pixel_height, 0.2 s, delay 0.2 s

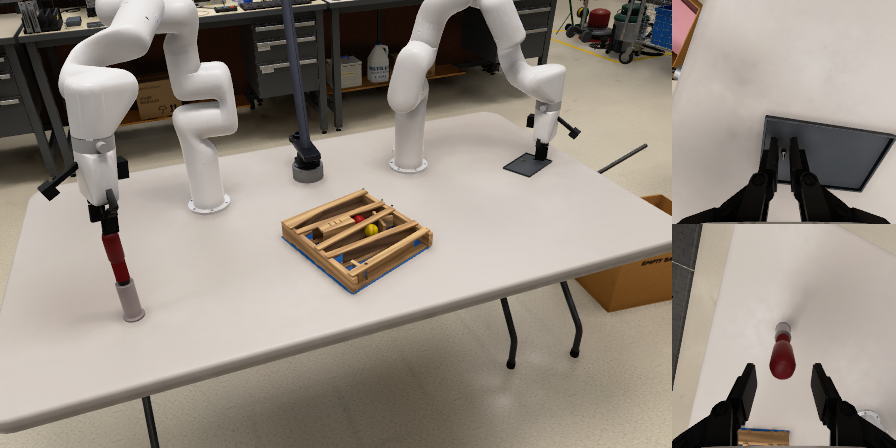R -493 571 956, -11 99 -9, -65 0 76, 58. L 645 796 1663, 2 100 -3, -58 -1 -81, 12. Camera 833, -2 53 85, 100 4 0

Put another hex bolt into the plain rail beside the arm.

L540154027500500499500
